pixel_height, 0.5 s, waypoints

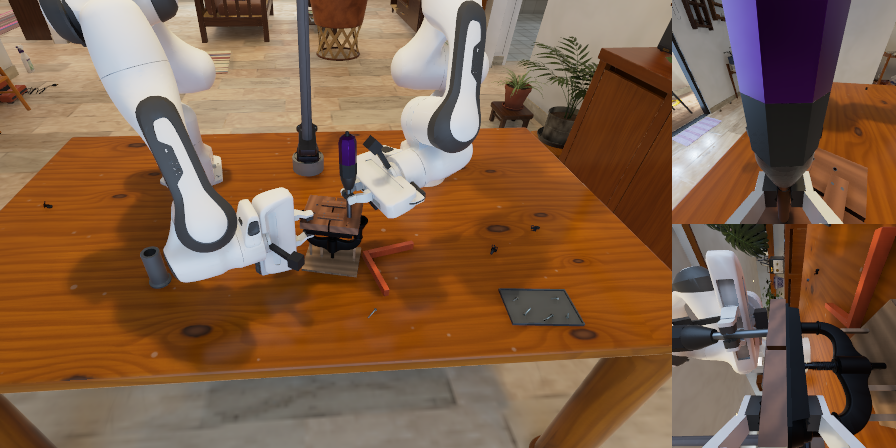R -55 536 661, 89 0 46, 0 100 0, 33. L 34 466 671, -90 18 -41, -40 5 91, 10. Camera 669, 1 63 78, 100 -1 0

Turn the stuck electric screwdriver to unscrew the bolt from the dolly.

R307223133500500500467 L348195204501492501490
